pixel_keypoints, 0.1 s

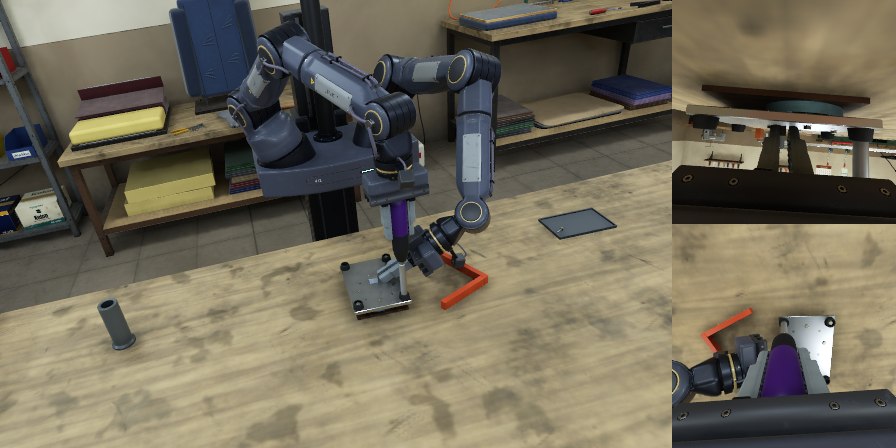R 120 11 948, 13 86 49, -96 22 -14, 32. L 105 110 1077, -80 57 19, 14 49 -86, 8. Base. Camera 688, -12 -86 -50

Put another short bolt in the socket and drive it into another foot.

R557427504566510502557513507 L593530502550583500546570505 B500500500
